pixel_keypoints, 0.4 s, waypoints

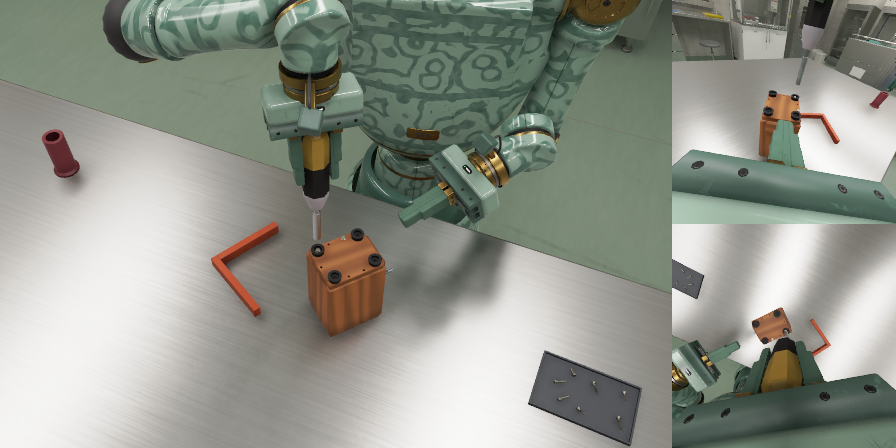R -25 -67 837, 3 72 69, -97 19 -16, 33. L 106 -10 977, -85 52 -2, -43 -67 60, 0. Base. Camera 933, 0 -63 -78

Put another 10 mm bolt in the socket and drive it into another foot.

R475297499487416496472421503 L643422498571480503578494502 B500500500
